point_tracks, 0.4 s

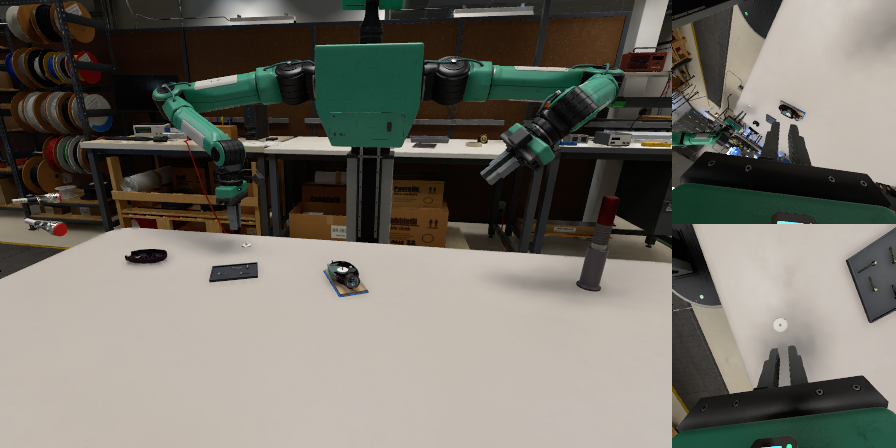R -296 1 1047, 0 95 32, -17 32 -93, 14. L 355 -111 823, -70 63 34, 24 65 -72, 14. Base. Camera 1170, 0 -95 -33
0: (230.6, 183.3, 1.009)
1: (236.9, 221.6, 1.063)
2: (231.9, 225.2, 1.031)
10: (534.8, 138.0, 0.782)
11: (492.7, 179.1, 0.811)
12: (484.7, 171.0, 0.836)
base: (0.000, 0.000, 0.000)

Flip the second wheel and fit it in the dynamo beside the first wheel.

0: (231.2, 191.6, 1.018)
1: (237.5, 229.1, 1.073)
2: (232.6, 233.0, 1.041)
10: (534.9, 138.2, 0.782)
11: (492.8, 179.3, 0.811)
12: (484.8, 171.1, 0.835)
